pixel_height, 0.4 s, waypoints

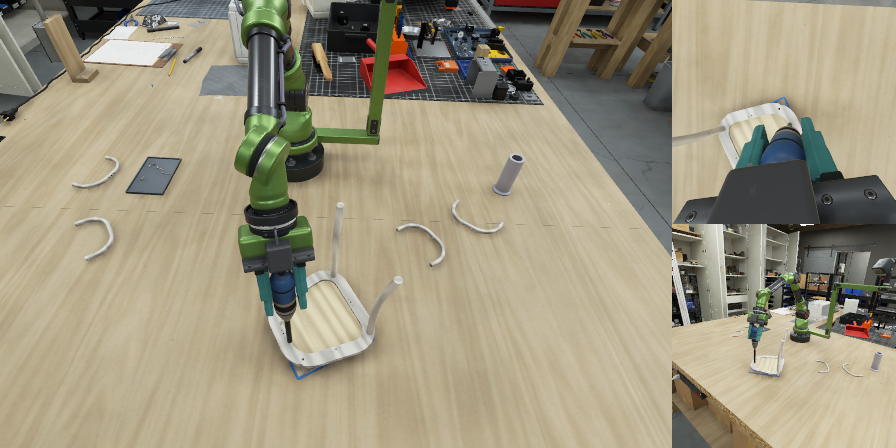R -59 477 283, 10 92 -37, -97 0 -25, 38. Camera 656, 3 73 68, 100 -3 0

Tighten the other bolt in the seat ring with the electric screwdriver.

R285302171501500500491
